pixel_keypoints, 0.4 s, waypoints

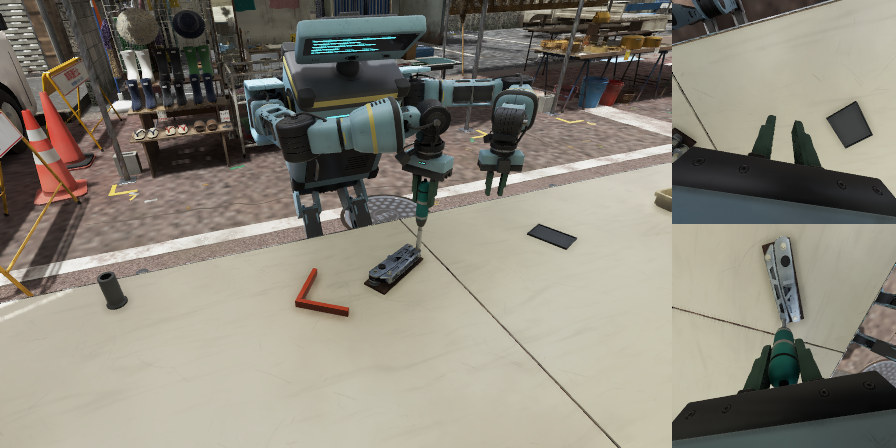R 221 -62 964, 3 85 52, -74 -33 58, 31. L 467 -97 1127, 3 85 52, 99 3 -11, 24. Base. Camera 1413, -3 -85 -52

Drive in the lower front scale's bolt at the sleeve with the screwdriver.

R590400505589468514582465495 L664392500 B500500500
